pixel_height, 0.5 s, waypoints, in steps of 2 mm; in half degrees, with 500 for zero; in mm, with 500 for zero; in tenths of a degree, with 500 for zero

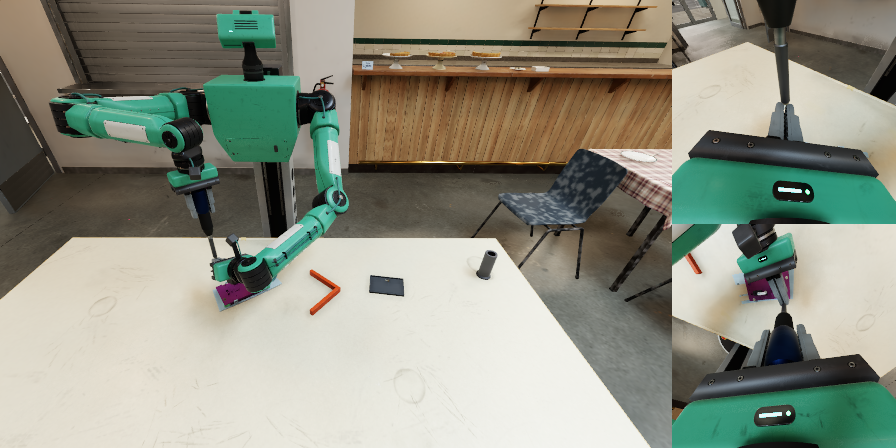R -361 448 716, 2 100 -4, -77 -1 -64, 37. L -352 622 701, -73 33 60, 68 25 69, 3. Base. Camera 1510, 1 56 83, 100 -1 0

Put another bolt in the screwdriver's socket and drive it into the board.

R202210531501482500463 L217260445518500483498 B500500500
